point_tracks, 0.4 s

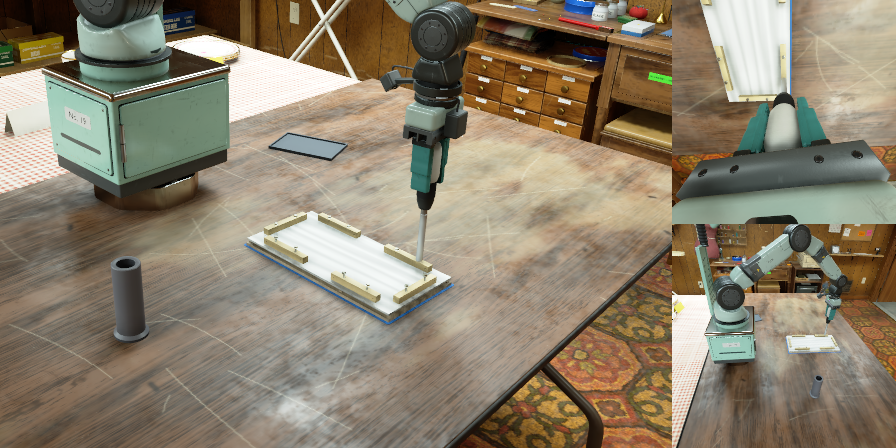R 139 -69 1206, -5 89 46, 56 -36 75, 35. Camera 655, 5 -89 -46
0: (434.9, 101.5, 1.151)
1: (418.0, 183.1, 1.186)
2: (435.1, 171.7, 1.226)

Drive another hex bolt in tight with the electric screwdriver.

0: (434.2, 104.0, 1.153)
1: (418.5, 184.2, 1.191)
2: (432.5, 174.9, 1.225)
